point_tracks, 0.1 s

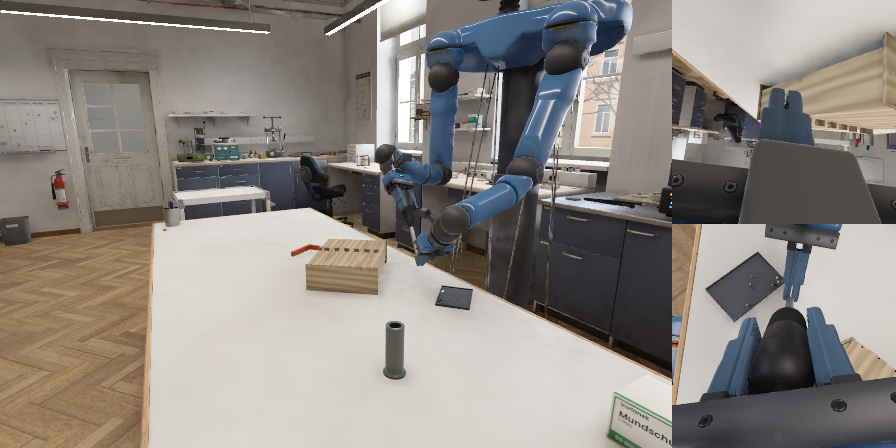R 231 -56 1265, 26 83 -50, -82 -9 -57, 38. L 256 110 1194, -22 53 82, -96 3 -28, 2. Base. Camera 501, -2 -97 -23
0: (394.7, 176.7, 1.324)
1: (413.4, 206.6, 1.281)
2: (400.6, 204.6, 1.249)
10: (436.5, 239.3, 1.096)
11: (416.2, 259.4, 1.191)
12: (422.7, 259.0, 1.197)
base: (0.000, 0.000, 0.000)

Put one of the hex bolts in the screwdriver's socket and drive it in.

0: (395.4, 176.6, 1.327)
1: (413.1, 205.5, 1.275)
2: (401.0, 204.9, 1.254)
10: (436.6, 239.2, 1.095)
11: (416.5, 259.2, 1.191)
12: (422.6, 258.8, 1.196)
